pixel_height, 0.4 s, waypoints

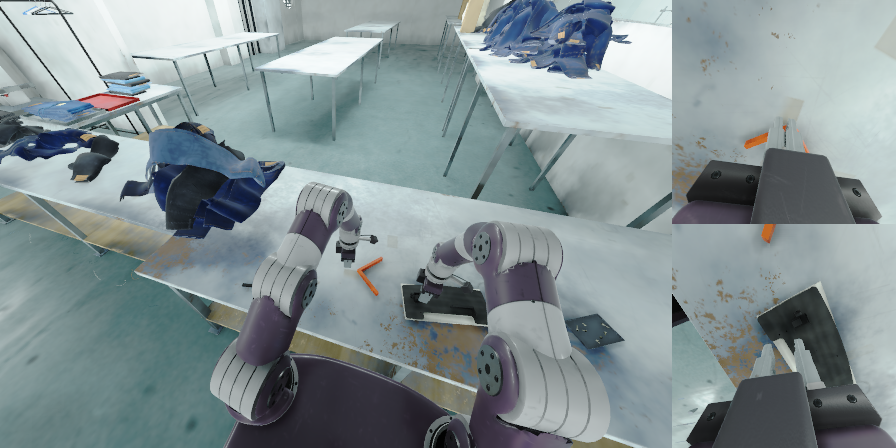R 302 716 367, 0 100 0, 38 0 92, 30. L 45 732 505, 0 100 0, 9 0 100, 6. Base. Camera 835, 0 71 70, 100 0 0

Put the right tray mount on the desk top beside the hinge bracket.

R423293120500500500500 L320276075498504482502 B500500500
